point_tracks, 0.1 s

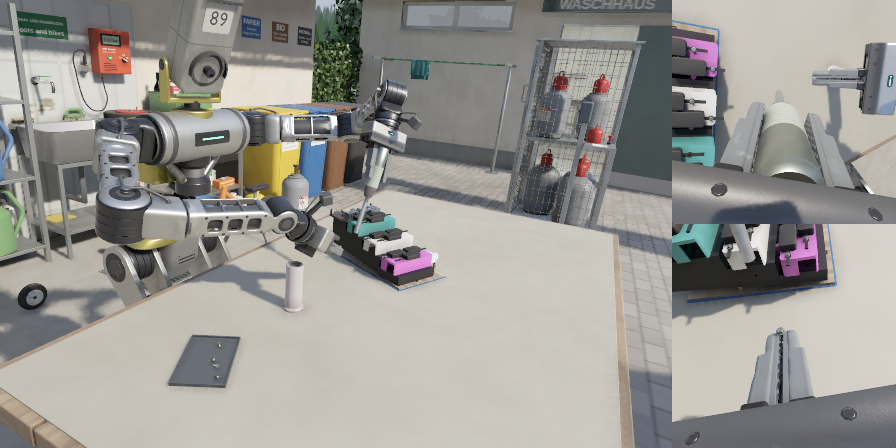R 0 61 1082, 55 38 74, 70 28 -66, 2. L 98 -118 1125, -20 98 -6, -79 -20 -57, 34. Base. Camera 526, 7 -94 -32
0: (304.9, 230.1, 0.992)
1: (331.9, 247.5, 1.089)
2: (338.3, 250.5, 1.075)
10: (384.4, 127.8, 1.132)
11: (366.4, 172.0, 1.109)
12: (382.7, 177.7, 1.140)
base: (0.000, 0.000, 0.000)

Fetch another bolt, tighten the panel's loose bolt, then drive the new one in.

0: (304.8, 230.1, 0.992)
1: (332.0, 247.6, 1.089)
2: (338.1, 250.4, 1.075)
10: (382.6, 129.9, 1.120)
11: (363.5, 172.8, 1.092)
12: (376.6, 179.2, 1.117)
